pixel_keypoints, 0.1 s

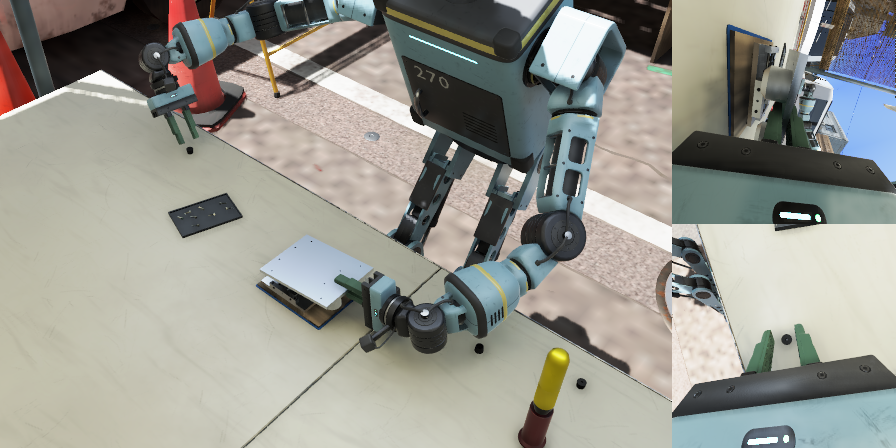R -377 -221 1870, 36 91 21, -79 41 -46, 30. L 12 119 1465, -74 -35 57, -9 -79 -60, 7. Base. Camera 1136, 0 -74 -67

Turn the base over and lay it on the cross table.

R333302500 L552625501505581502506592499
